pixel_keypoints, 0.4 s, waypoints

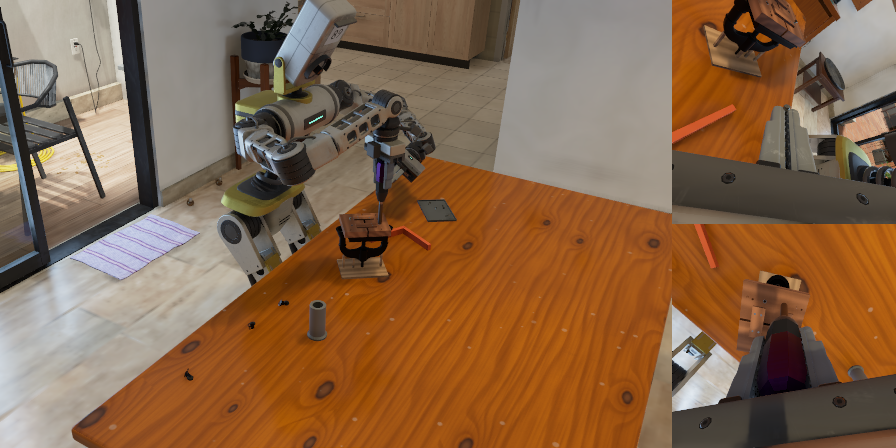R 121 -112 1734, -2 88 48, 55 41 -73, 32. L 157 -129 2010, -60 61 -51, -73 -69 3, 2. Base. Camera 993, 3 -88 -47

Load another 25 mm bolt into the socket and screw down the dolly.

R548374501540433500550442504 L571409498551433487555435485 B500500500
